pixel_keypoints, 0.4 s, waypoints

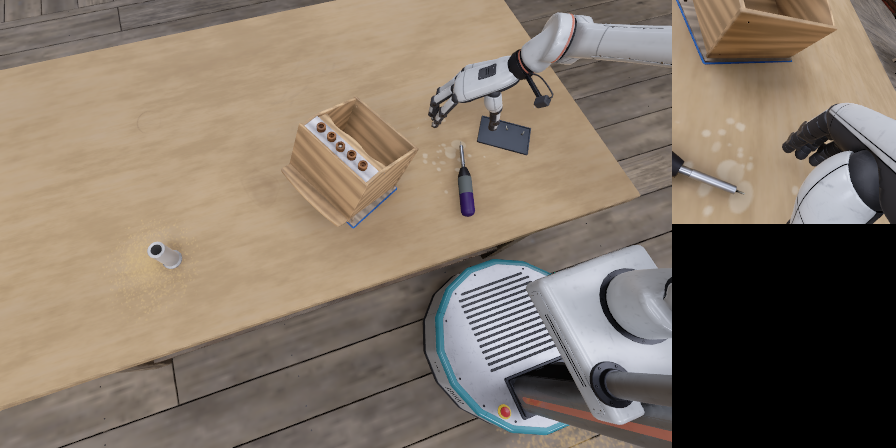R 355 -281 939, 12 36 93, -97 -16 19, 133, tips 21 -10 176, 30 143 178, 6 146 178, -18 146 172, -40 145 147. Base. Camera 838, 3 -35 -94

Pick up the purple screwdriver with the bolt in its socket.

R642300469651361469610339473t500522501i500481500m500480500r500478500l500483507
